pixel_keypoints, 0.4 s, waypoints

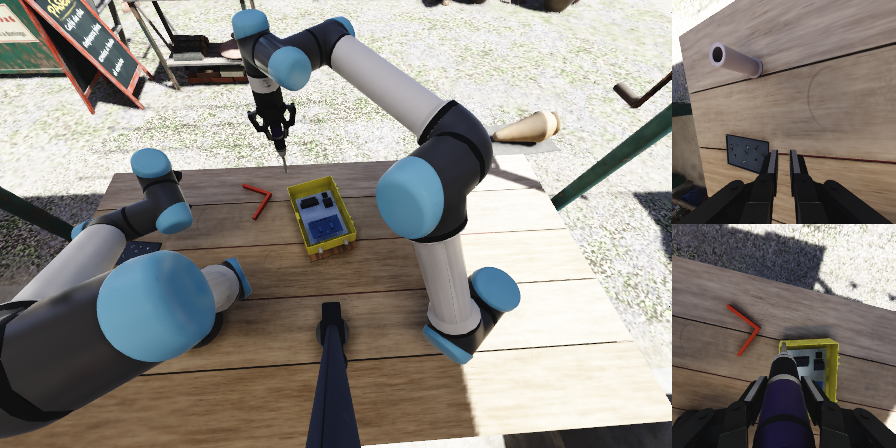R -180 -280 773, 0 50 87, 96 -25 14, 45. L -535 -38 821, -38 37 85, 92 25 31, 13. Camera 847, 0 -50 -87

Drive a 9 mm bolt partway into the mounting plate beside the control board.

R432308499432365500449360498 L267479522300509515289508528
